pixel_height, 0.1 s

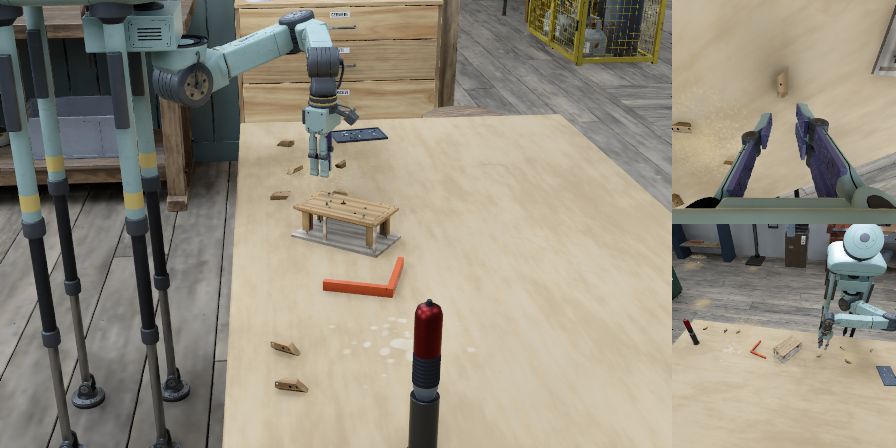R -31 689 1876, 0 100 0, -43 0 -90, 30. Base. Camera 760, 0 41 91, 100 0 0

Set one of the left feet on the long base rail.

R326167066500500499498 B500500500
